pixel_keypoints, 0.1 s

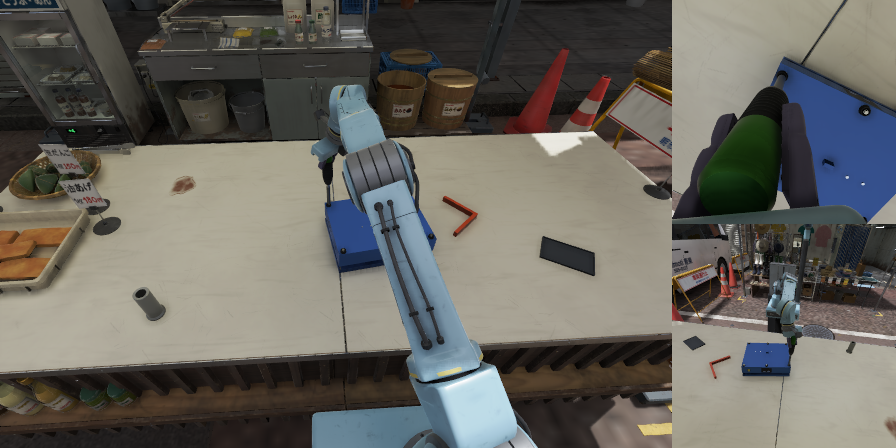R -16 -185 920, -24 50 83, 66 -55 51, 30. Base. Camera 789, 0 -70 -72

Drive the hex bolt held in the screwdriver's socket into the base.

R504355500492404509495399492 B500500500
